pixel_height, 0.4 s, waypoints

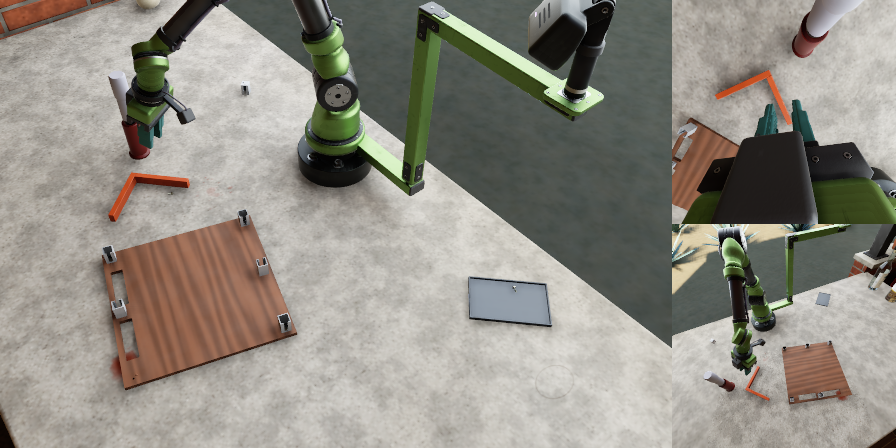R -389 842 1020, -24 96 16, 37 -6 93, 24. Camera 970, 0 74 68, 100 0 0

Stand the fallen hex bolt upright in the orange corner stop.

R171180042486466470500
